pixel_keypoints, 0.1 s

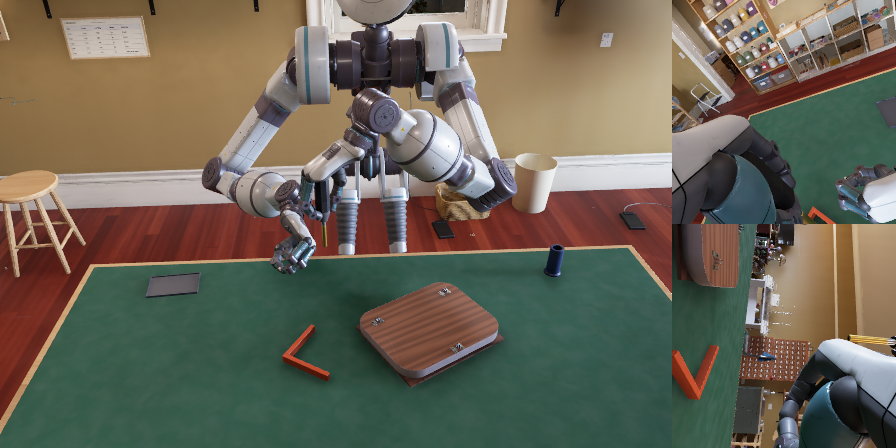R -143 120 1428, -52 75 -41, 70 9 -71, 0, tips 24 50 133, 28 65 135, 9 55 83. L -27 -37 1296, 0 84 54, 88 -26 40, 22, tips 25 -38 153, 34 -81 154, 9 -81 154. Base. Camera 1795, -3 -85 -53

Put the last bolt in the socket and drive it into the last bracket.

R477525505449573494455574495t501504498i500498499m500500499 L467413512473479509463484514t500474491i498514496m500511496 B500500500
